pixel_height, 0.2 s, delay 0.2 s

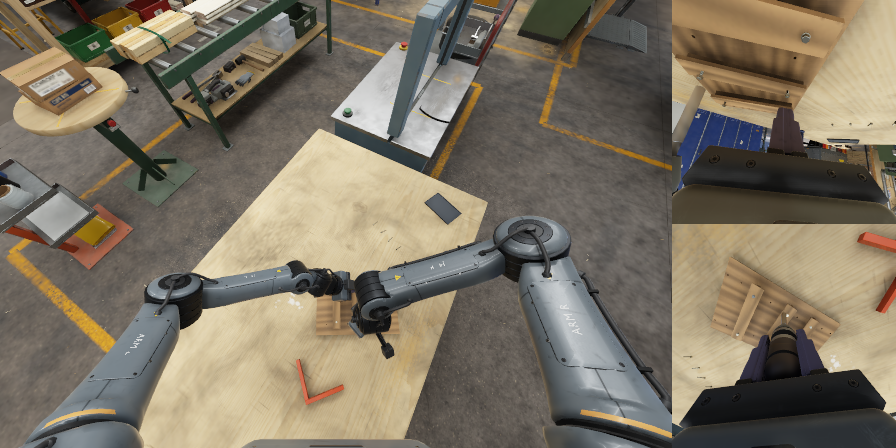R 81 756 37, -1 100 1, -75 0 -66, 35. L 81 857 146, 66 75 3, -3 -1 100, 0. Base. Head 0 64. Camera 931, 0 90 44, 100 0 0

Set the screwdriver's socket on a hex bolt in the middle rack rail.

R368310197500500500490 L357287089 B500500500 E501500
